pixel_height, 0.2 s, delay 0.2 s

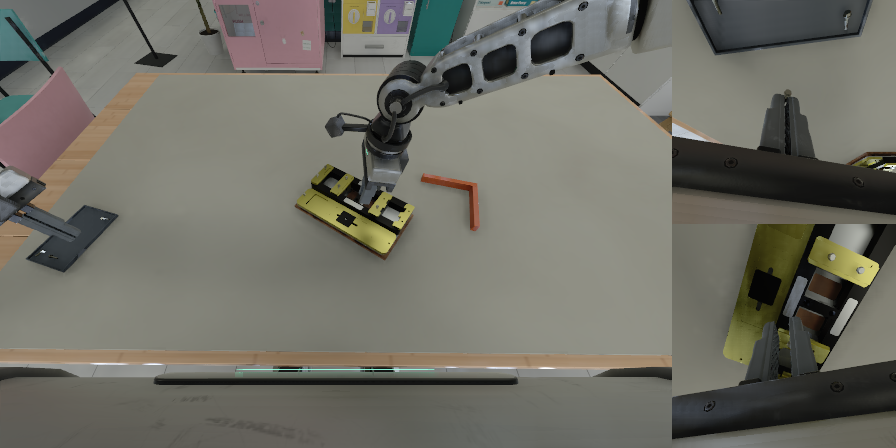R 60 380 320, -15 99 0, 0 0 100, 12. L -511 397 239, 40 92 -7, 55 -18 82, 2. Base. Head 0 57. Camera 466, 0 84 55, 100 0 0

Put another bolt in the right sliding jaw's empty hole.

R324188101500500519500 L108218078539572483501 B500500500
